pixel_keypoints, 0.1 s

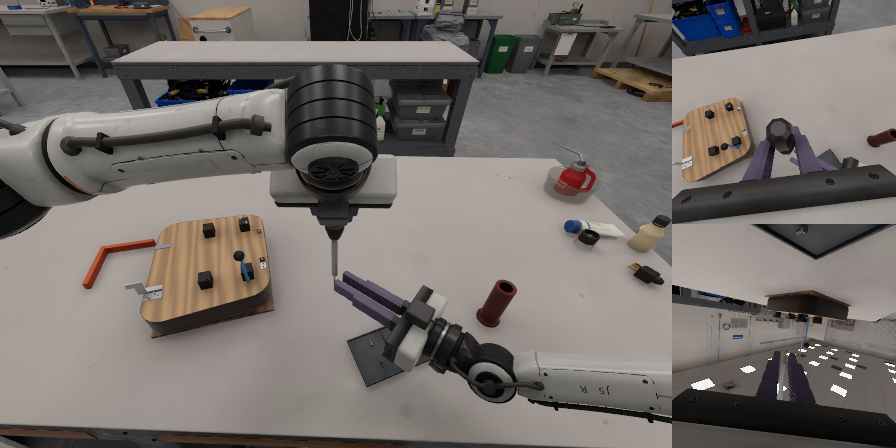R 17 108 541, -79 -39 46, -61 51 -61, 15. L -2 -17 462, 0 20 98, 100 1 -1, 31. Base. Camera 593, 0 -76 -66

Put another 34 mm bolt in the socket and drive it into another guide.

R575636499523573508511588506 L482437522500476517474475516 B500500500
